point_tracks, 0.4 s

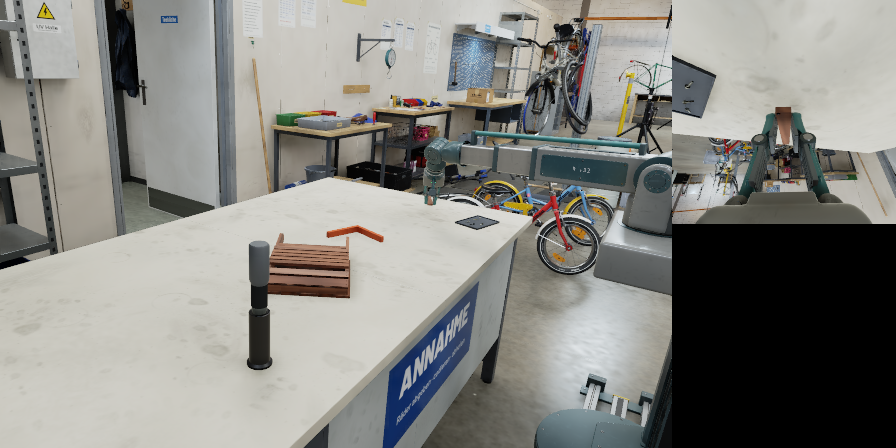R 349 -90 1808, 3 68 73, -99 -9 13, 17. Base. Camera 540, 4 -95 -31
0: (433.2, 174.0, 1.720)
1: (434.7, 199.0, 1.805)
2: (424.4, 198.2, 1.810)
base: (0.000, 0.000, 0.000)

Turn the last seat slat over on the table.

0: (428.4, 152.0, 1.693)
1: (429.5, 184.0, 1.749)
2: (421.1, 183.2, 1.755)
